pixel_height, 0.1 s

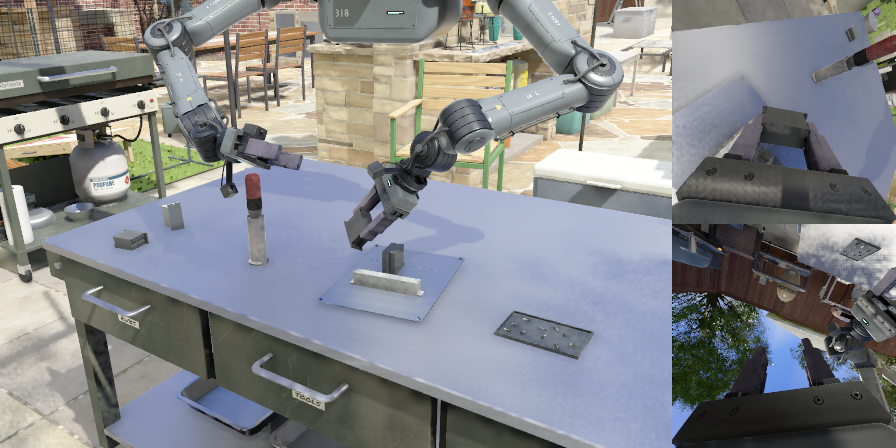R -101 293 1109, 76 1 -65, 56 50 66, 49. L 46 457 1194, -61 75 25, -18 -44 88, 55. Base. Camera 601, -1 36 93, 100 3 0

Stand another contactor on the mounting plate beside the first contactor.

R284156309500500500500 L375223136481517487486
